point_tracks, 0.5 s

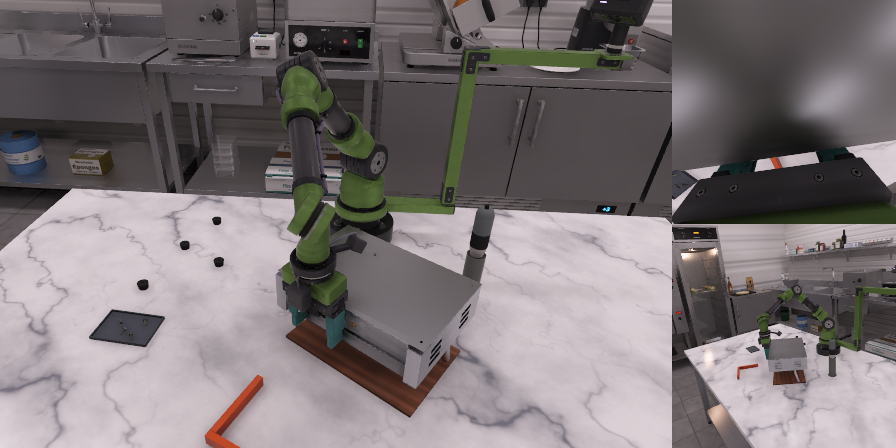R -32 171 780, 1 82 58, 78 36 -52, 67. Camera 666, 2 -85 -53
0: (312.9, 271.2, 0.711)
1: (296.4, 313.8, 0.803)
2: (335.8, 338.4, 0.757)

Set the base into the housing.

0: (311.5, 270.3, 0.709)
1: (298.4, 314.4, 0.798)
2: (333.5, 335.8, 0.758)
